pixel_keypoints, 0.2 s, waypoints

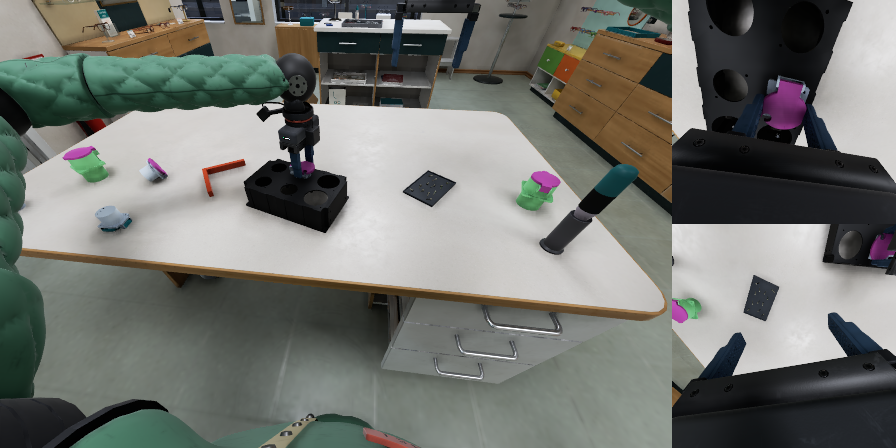R 179 -329 493, 0 70 72, -99 -8 8, 110. L -85 -151 654, 0 69 73, 42 -66 63, 51. Base. Camera 459, 0 -70 -72

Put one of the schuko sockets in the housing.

R606134500 L463349508473408501461424509 B500500500
